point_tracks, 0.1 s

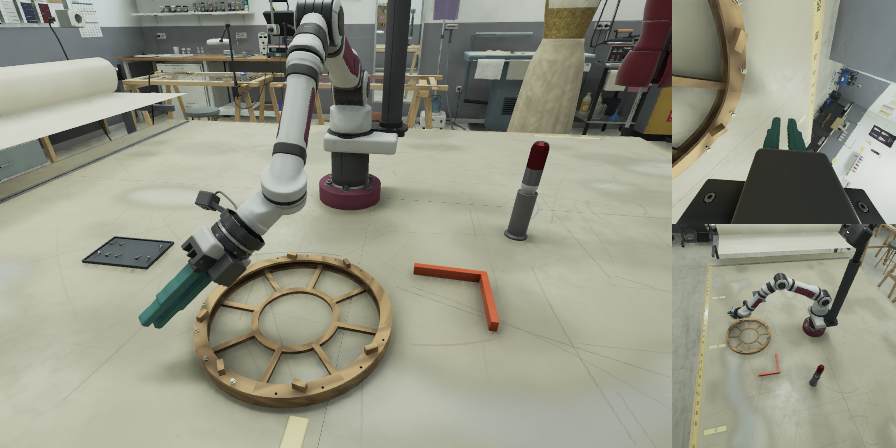R -241 124 467, -71 71 -1, -36 -38 -85, 10. Camera 418, -1 -87 -49
0: (218.5, 252.2, 0.468)
1: (163.6, 317.5, 0.479)
2: (145.6, 314.1, 0.454)

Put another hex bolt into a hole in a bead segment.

0: (198.5, 243.7, 0.470)
1: (150.9, 310.7, 0.488)
2: (130.2, 303.4, 0.468)
